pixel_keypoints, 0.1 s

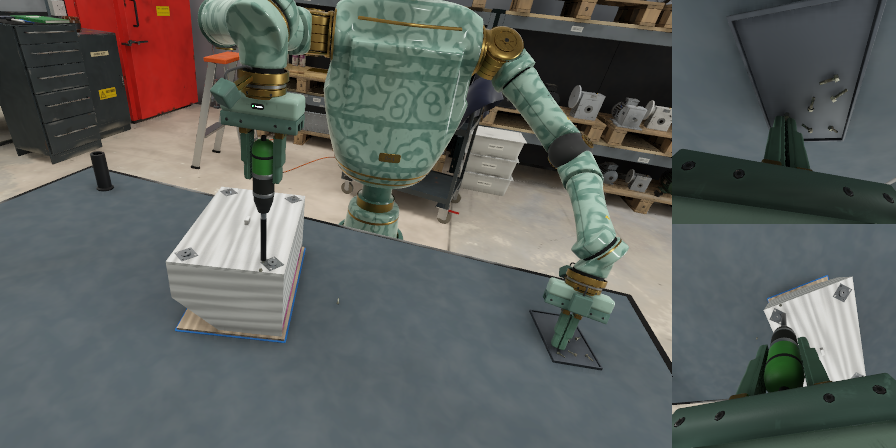R -113 -81 584, -10 85 51, -98 -17 10, 35. L 464 244 776, -26 95 19, 88 31 -37, 2. Base. Camera 574, 10 -86 -51

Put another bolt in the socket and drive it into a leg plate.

R427308504441429505414423503 L743595501724676502716671499 B500500500
